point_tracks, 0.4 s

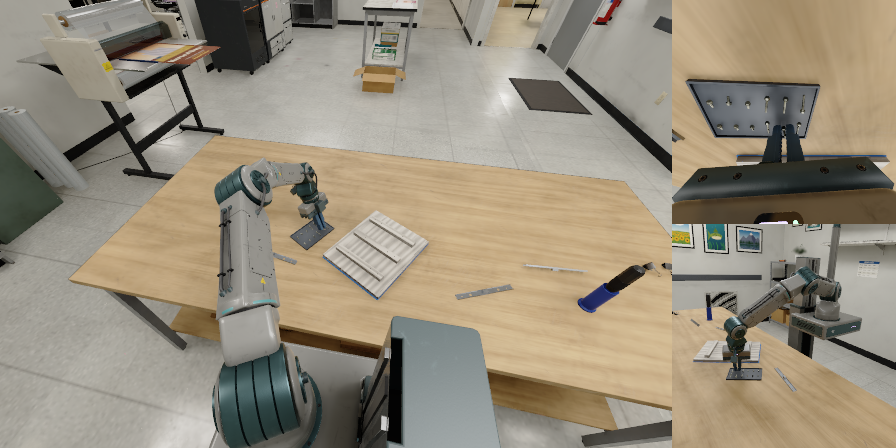R -56 7 1040, 28 79 54, 58 -59 56, 6. Base. Head -80 47. Camera 788, 0 -68 -73
0: (310.1, 198.6, 0.975)
1: (318.4, 226.8, 1.032)
2: (322.5, 222.8, 1.047)
base: (0.000, 0.000, 0.000)
head: (-1.395, 0.816)

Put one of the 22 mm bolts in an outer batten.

0: (315.3, 195.7, 0.941)
1: (325.0, 222.4, 1.011)
2: (328.7, 219.1, 1.019)
